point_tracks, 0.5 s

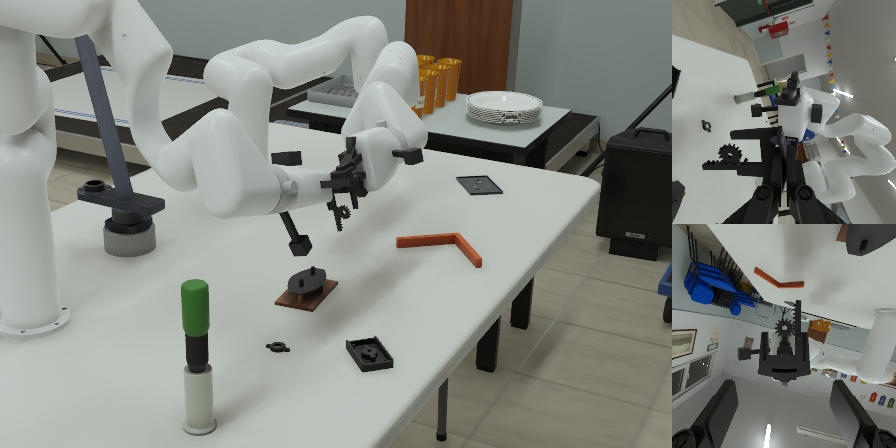R -21 -64 1630, 51 -8 85, -85 5 52, 89. L 15 -85 1694, -47 32 -82, -21 -94 -25, 4. Camera 786, 2 -93 -37
0: (280.8, 187.3, 1.527)
1: (350.8, 181.4, 1.601)
2: (294.2, 186.4, 1.658)
10: (375.0, 154.0, 1.792)
11: (342.4, 166.1, 1.691)
12: (345.3, 179.7, 1.697)

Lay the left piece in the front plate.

0: (295.2, 186.0, 1.561)
1: (360.8, 180.5, 1.638)
2: (309.5, 185.0, 1.689)
10: (375.0, 154.1, 1.792)
11: (342.6, 167.3, 1.691)
12: (345.0, 178.6, 1.696)
